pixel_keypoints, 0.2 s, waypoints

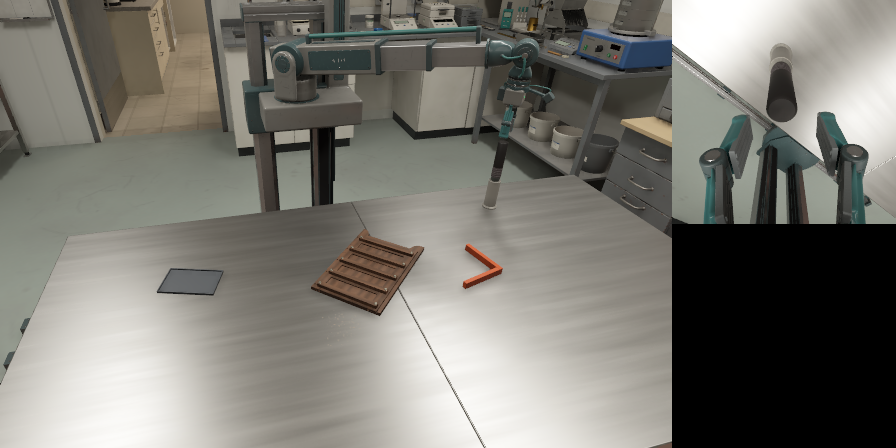R 525 -288 1360, -3 84 55, -49 46 -74, 54. Base. Camera 773, 0 -84 -55

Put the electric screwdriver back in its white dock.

done
